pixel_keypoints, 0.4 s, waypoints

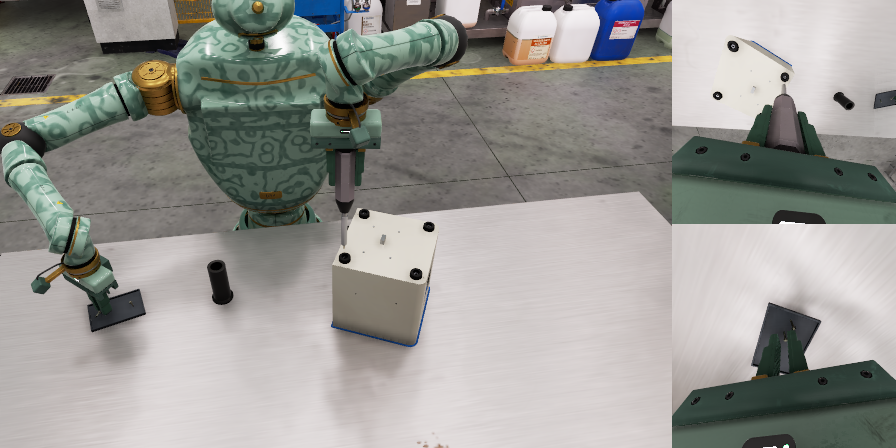R -505 177 1122, 0 75 66, -85 -35 40, 12. L 16 -81 897, 0 75 67, -100 -1 1, 33. Base. Camera 1667, 0 -75 -66

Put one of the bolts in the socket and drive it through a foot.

R250563500 L510345485497437487522437487 B500500500
